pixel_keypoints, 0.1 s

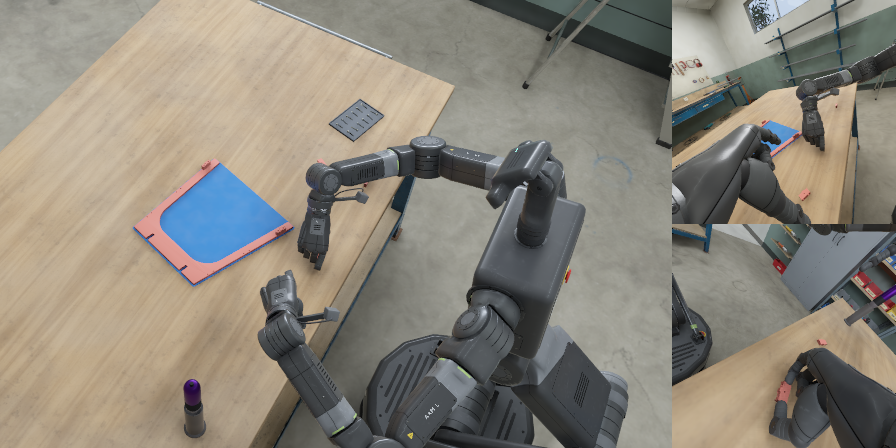R -48 90 1963, -12 59 80, -9 79 -60, 14, tips 17 27 106, 17 66 107, 6 45 63, -10 43 56, -22 41 51. L -88 162 1661, 14 25 96, 27 92 -28, 72, tips 15 13 123, 15 -106 123, 6 -44 74, -10 -40 66, -22 -39 60. Base. Camera 1631, 12 -58 -80

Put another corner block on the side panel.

R485510499481546497480554501t500506498i501493498m500500500r500500500l500500500 L447593501464635501455580500t500495501i500511502m500500500r500500500l500500500 B500500500
